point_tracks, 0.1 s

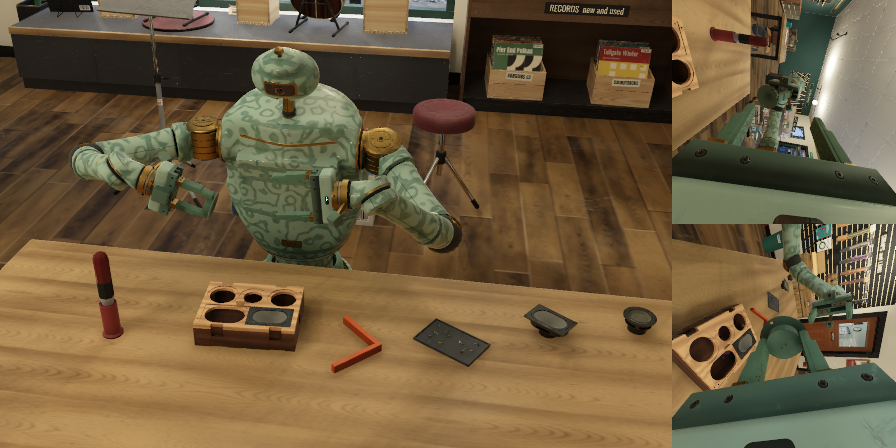R -294 -46 1682, 93 36 4, 33 -80 -51, 43. L -120 -59 1604, -98 0 18, -8 -91 -41, 78. Base. Camera 1089, 1 -87 -50
0: (154.9, 183.3, 1.678)
1: (201.4, 213.8, 1.698)
2: (208.1, 191.3, 1.666)
10: (334.2, 195.0, 1.582)
11: (277.0, 174.1, 1.584)
12: (281.9, 216.2, 1.624)
base: (0.000, 0.000, 0.000)

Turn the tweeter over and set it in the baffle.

0: (170.6, 182.2, 1.657)
1: (220.8, 205.8, 1.662)
2: (224.1, 184.3, 1.641)
10: (332.5, 193.9, 1.585)
11: (276.7, 169.2, 1.578)
12: (278.5, 210.0, 1.626)
